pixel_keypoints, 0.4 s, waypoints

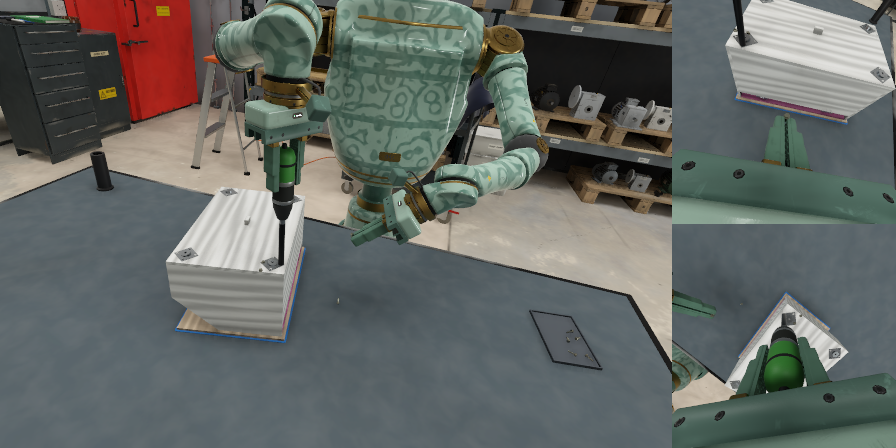R -82 -70 587, -10 85 51, -67 32 -67, 34. L 44 28 742, -83 46 31, 4 -50 86, 2. Base. Camera 574, 10 -86 -51

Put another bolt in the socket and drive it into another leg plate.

R449314497457425492436436503 L574476499521516496521523503 B500500500
